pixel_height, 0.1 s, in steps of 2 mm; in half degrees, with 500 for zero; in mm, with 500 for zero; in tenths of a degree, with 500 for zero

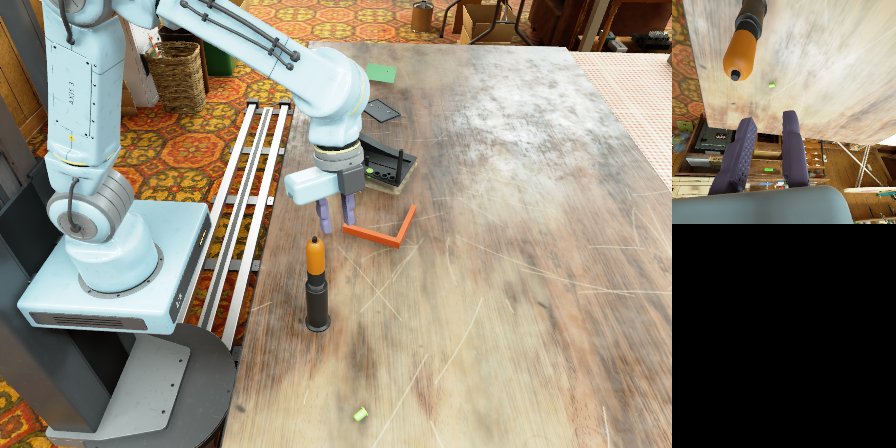R 15 477 515, 11 97 -20, 88 0 47, 27. Base. Camera 1508, 0 69 72, 100 0 0

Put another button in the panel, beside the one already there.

R351238507493530497500 B500500500
